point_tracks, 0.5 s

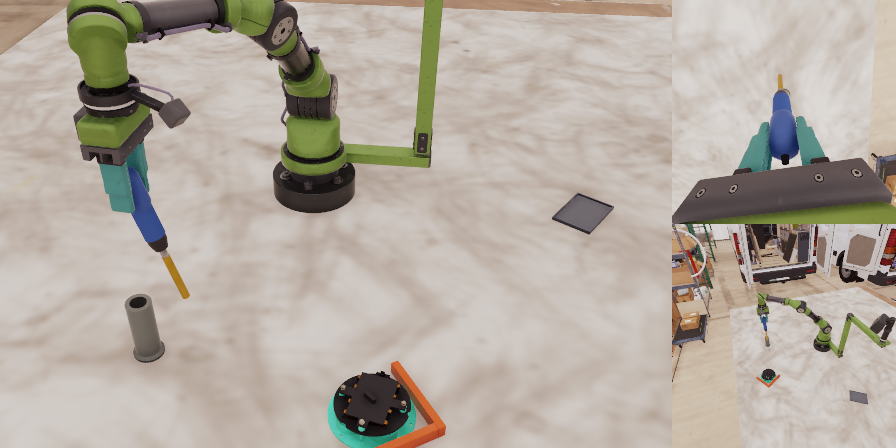R -265 -40 883, -1 81 59, -19 58 -79, 35. Camera 787, 0 -81 -59
0: (112.2, 107.5, 0.812)
1: (137.8, 180.7, 0.904)
2: (119.5, 203.8, 0.861)

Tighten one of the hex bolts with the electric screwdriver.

0: (218.9, 131.6, 0.805)
1: (205.8, 215.1, 0.871)
2: (211.8, 223.1, 0.857)
